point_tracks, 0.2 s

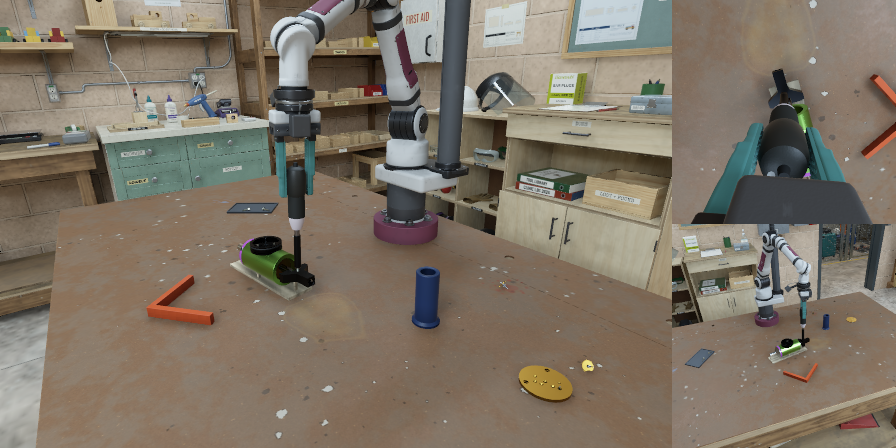R -72 -63 731, -2 93 36, -93 12 -35, 37. Camera 408, -3 -94 -35
0: (293.7, 120.1, 0.688)
1: (310.2, 186.6, 0.741)
2: (279.7, 189.4, 0.721)

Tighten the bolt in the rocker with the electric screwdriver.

0: (286.8, 119.6, 0.688)
1: (303.3, 186.0, 0.739)
2: (278.0, 189.1, 0.723)
